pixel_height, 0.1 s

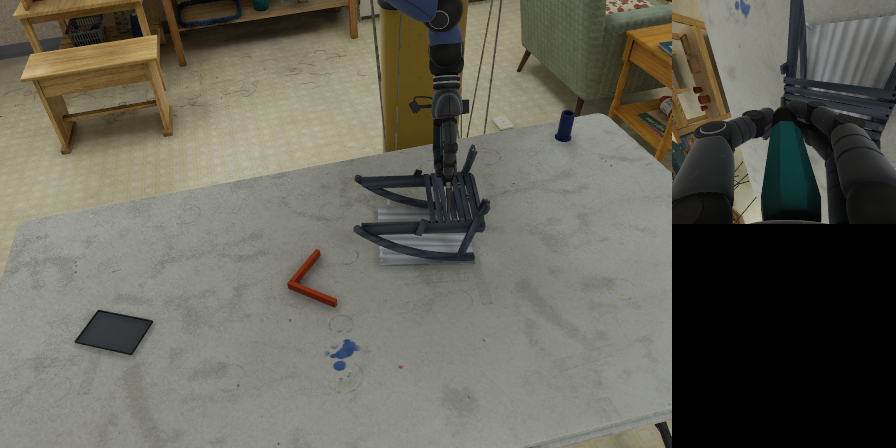R 199 807 1082, -2 84 -55, 3 55 83, 18, tips 0 -23 176, 15 15 178, -15 19 177. Base. Camera 1038, -5 66 75, 100 7 0

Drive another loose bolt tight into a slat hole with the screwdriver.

R447160241508500500485t500520491i500486494m500482492 B500500500
